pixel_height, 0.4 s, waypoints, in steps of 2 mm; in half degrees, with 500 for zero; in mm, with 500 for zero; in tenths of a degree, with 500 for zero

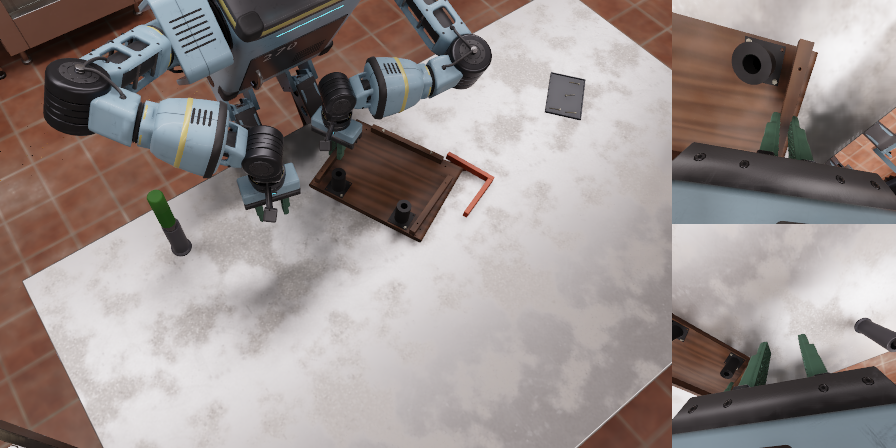R -121 1017 590, -1 100 1, -94 0 -34, 40. L 10 1145 834, 0 100 0, -86 0 50, 12. Base. Camera 1961, 1 88 48, 100 -1 0

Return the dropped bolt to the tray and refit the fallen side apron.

R272210472 L332153399500500500488 B500500500
